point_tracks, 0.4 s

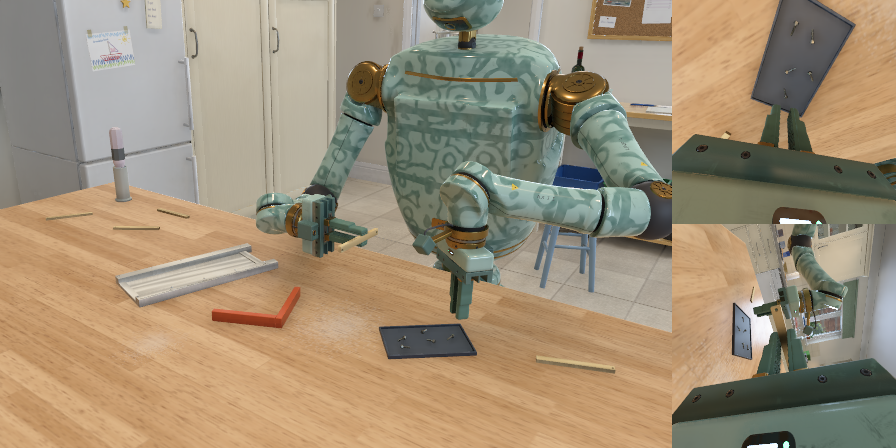R 44 23 1088, 81 21 -55, 1 -94 -34, 11. L 209 144 994, -1 94 34, -26 -33 91, 12. Base. Camera 1286, 1 -94 -33
0: (307.8, 221.9, 1.154)
1: (358.3, 243.1, 1.093)
2: (358.7, 227.6, 1.083)
10: (464.1, 242.0, 0.953)
11: (454.2, 303.6, 1.008)
12: (462.7, 312.3, 0.979)
base: (0.000, 0.000, 0.000)

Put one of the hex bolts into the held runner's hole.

0: (307.8, 221.9, 1.154)
1: (358.4, 240.4, 1.092)
2: (358.7, 230.4, 1.085)
10: (464.2, 245.3, 0.968)
11: (451.5, 306.7, 1.020)
12: (465.7, 313.8, 0.997)
